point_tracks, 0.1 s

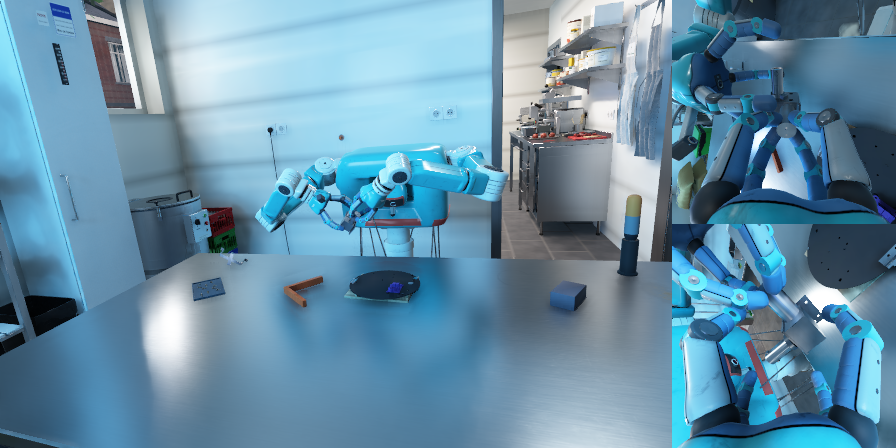R 31 -25 1285, 85 51 15, -47 60 65, 104, tips 0 -58 123, 58 0 123, 0 59 123, -58 0 123. L 64 -30 1228, -52 57 64, 75 -5 65, 13, tips 0 16 122, 11 0 122, 0 -11 122, -15 0 123. Base. Camera 483, -9 -97 -24
0: (312.9, 196.5, 1.267)
1: (353.7, 203.5, 1.245)
2: (335.5, 226.5, 1.325)
3: (0.000, -0.058, 0.123)
4: (0.058, 0.000, 0.123)
5: (0.000, 0.059, 0.123)
6: (-0.058, 0.000, 0.123)
10: (377.9, 189.2, 1.151)
11: (359.3, 213.1, 1.239)
12: (351.6, 213.5, 1.217)
13: (0.000, 0.016, 0.122)
14: (0.011, 0.000, 0.122)
15: (0.000, -0.011, 0.122)
16: (-0.015, 0.000, 0.123)
base: (0.000, 0.000, 0.000)

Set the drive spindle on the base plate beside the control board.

0: (313.4, 196.4, 1.268)
1: (354.2, 203.3, 1.245)
2: (336.1, 226.3, 1.326)
3: (0.000, -0.059, 0.123)
4: (0.057, 0.000, 0.123)
5: (0.000, 0.057, 0.123)
6: (-0.057, 0.000, 0.123)
10: (378.0, 189.0, 1.151)
11: (357.8, 212.8, 1.234)
12: (353.2, 213.0, 1.221)
13: (-0.002, -0.015, 0.098)
14: (-0.024, 0.009, 0.090)
15: (-0.007, 0.019, 0.098)
16: (0.027, 0.007, 0.083)
